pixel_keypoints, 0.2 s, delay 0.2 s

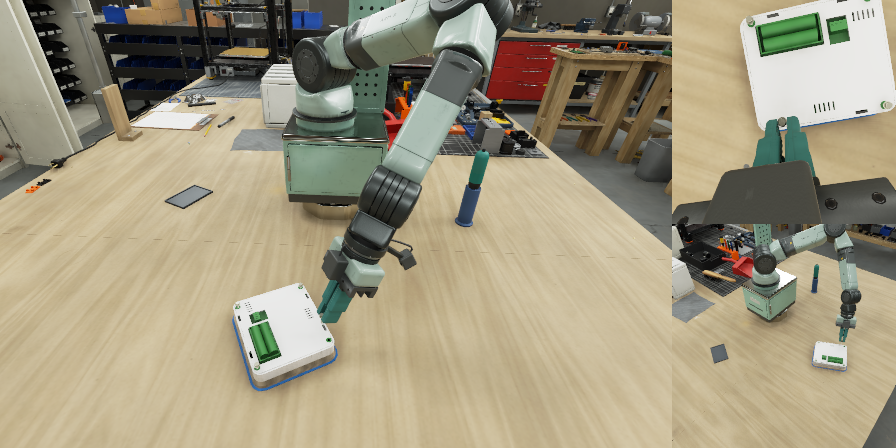R -11 148 584, -40 84 37, -43 -52 74, 8. Camera 534, 2 -82 -57

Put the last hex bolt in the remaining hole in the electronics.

R532566504503659501497643495
